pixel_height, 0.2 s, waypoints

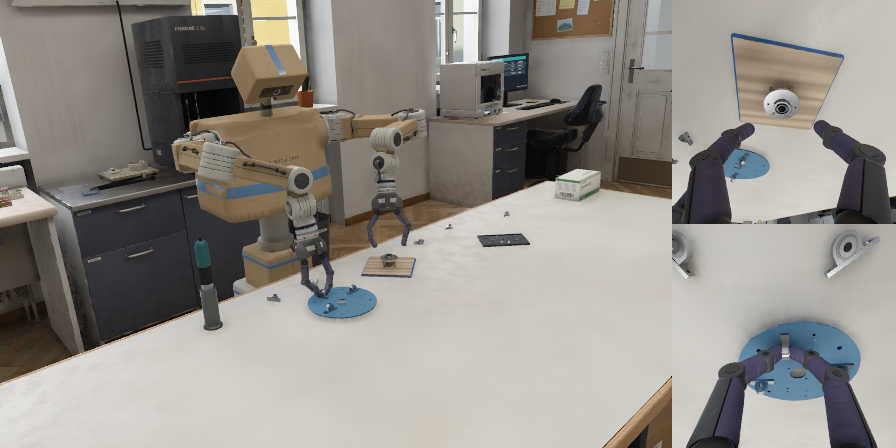R -81 617 1334, 16 97 -20, 78 0 62, 2, tips 0 -7 146, 0 11 146. L 121 562 1531, -1 95 -31, 100 0 -2, 69, tips 0 43 146, 0 -43 146. Base. Camera 643, -2 31 95, 100 7 0

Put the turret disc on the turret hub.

R321288027500511500498t500526483i500459472 L388241080500500500499t500500500i500500500
